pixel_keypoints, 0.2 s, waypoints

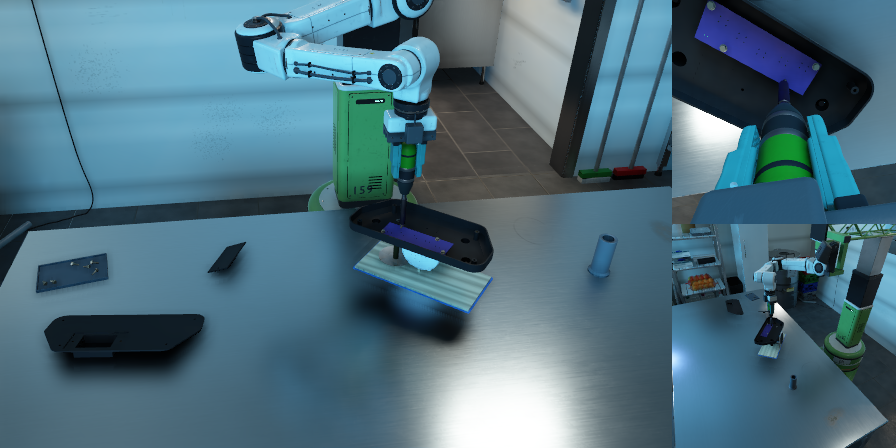R 143 -110 1231, 0 84 54, -99 7 -11, 35. Base. Camera 844, 0 -84 -55

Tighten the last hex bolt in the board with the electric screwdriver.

R573336500574417499564419502 B500500500
